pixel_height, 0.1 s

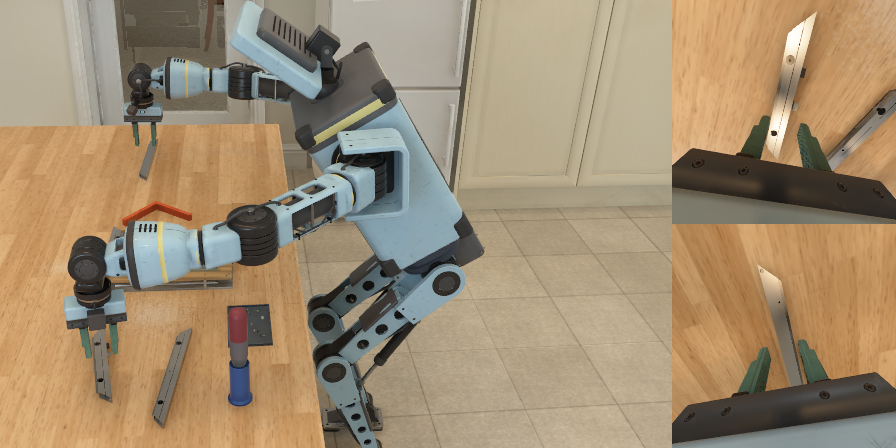R -557 963 2250, 0 100 -1, -100 0 -8, 40. L -432 981 1244, 0 100 0, 95 -1 30, 40. Base. Camera 1043, 2 48 88, 100 -4 0

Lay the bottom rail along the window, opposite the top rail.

L101349058 B500500500
